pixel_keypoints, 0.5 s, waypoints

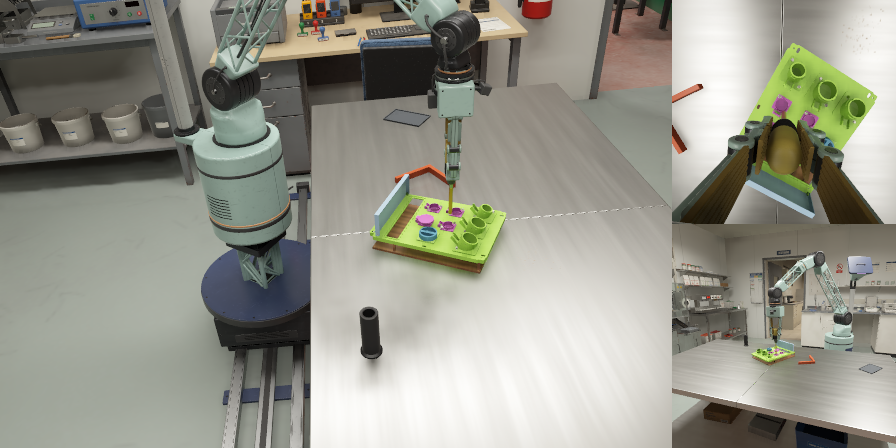R 295 -145 1498, 9 81 57, -7 58 -81, 34. Base. Camera 1708, -9 -82 -57

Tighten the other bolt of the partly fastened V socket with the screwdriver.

R615347498613405496615418501 B500500500
